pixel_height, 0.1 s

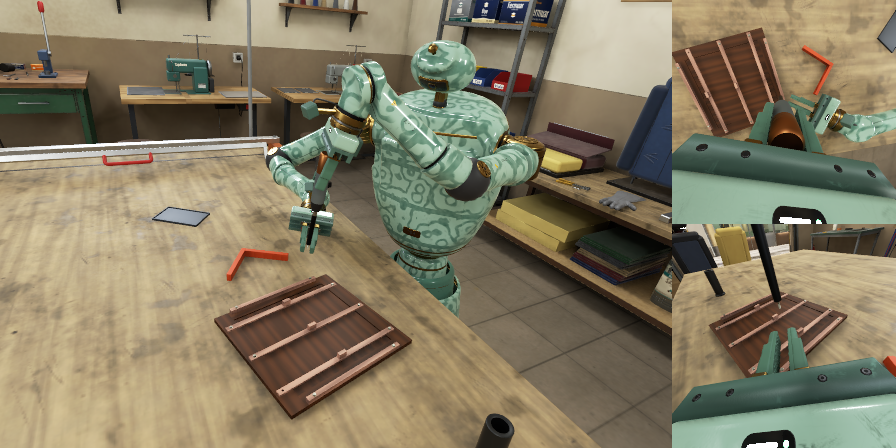R -30 493 842, -3 25 -97, -99 -13 0, 12. L -10 296 787, -34 94 3, -17 -9 98, 30. Base. Camera 598, 4 45 89, 100 -8 0

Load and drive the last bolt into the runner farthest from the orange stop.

R307245106500500500500 L320178305500500500470
